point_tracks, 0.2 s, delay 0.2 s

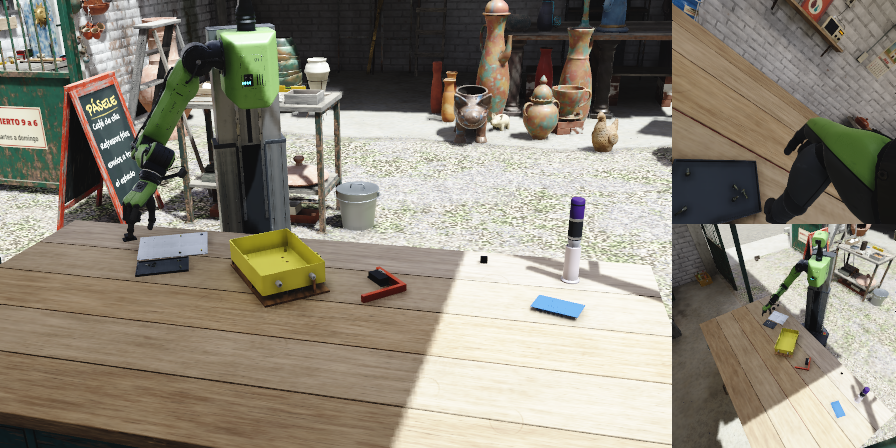R -557 16 1964, -9 96 28, -40 22 -89, 46, tips 16 6 122, 15 90 126, 7 43 74, -10 40 66. Base. Camera 1590, -3 -93 -37
0: (139.8, 187.6, 1.930)
1: (146.9, 225.9, 1.993)
2: (131.9, 231.2, 1.935)
3: (0.016, 0.006, 0.122)
4: (0.015, 0.090, 0.126)
5: (0.007, 0.043, 0.074)
6: (-0.010, 0.040, 0.066)
base: (0.000, 0.000, 0.000)

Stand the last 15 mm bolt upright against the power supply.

0: (137.5, 193.9, 1.949)
1: (148.6, 233.2, 1.994)
2: (137.1, 236.7, 1.961)
3: (0.017, 0.024, 0.106)
4: (0.016, 0.075, 0.107)
6: (-0.010, 0.040, 0.067)
base: (0.000, 0.000, -0.001)
